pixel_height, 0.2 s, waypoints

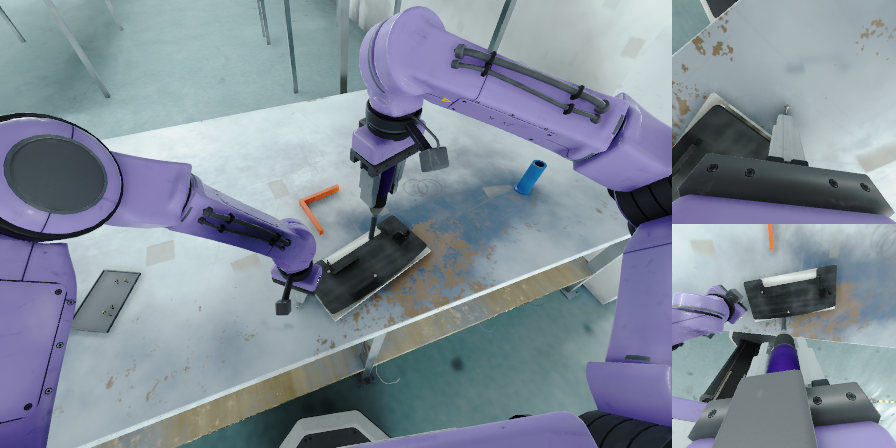R 71 349 345, -1 100 2, 79 0 61, 37. L -81 641 297, -1 100 0, -94 0 34, 0. Base. Camera 658, 0 78 62, 100 0 0

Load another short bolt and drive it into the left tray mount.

R378189311500500500464 L299294027500500499514 B500500500
